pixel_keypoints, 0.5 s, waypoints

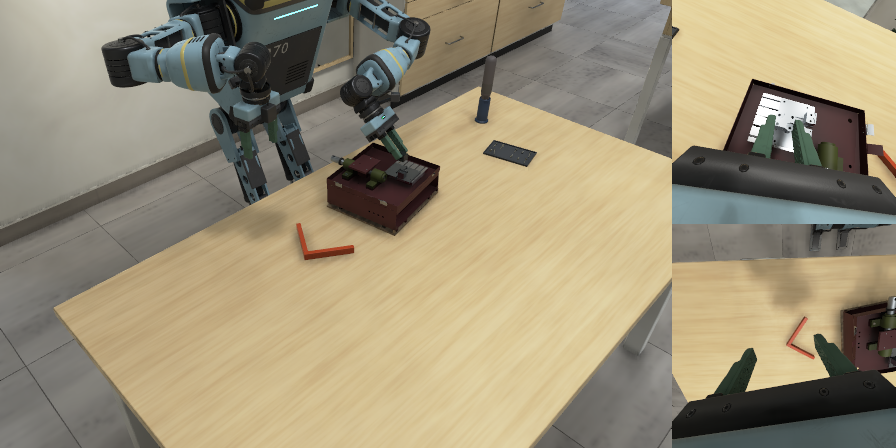R -180 -190 1400, 1 78 62, 57 -51 64, 80. L 179 -202 1635, 59 79 15, -54 53 -66, 24. Base. Camera 1768, 0 -78 -62

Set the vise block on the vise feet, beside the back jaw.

R420313500 L538341502561396507564391497 B500500500
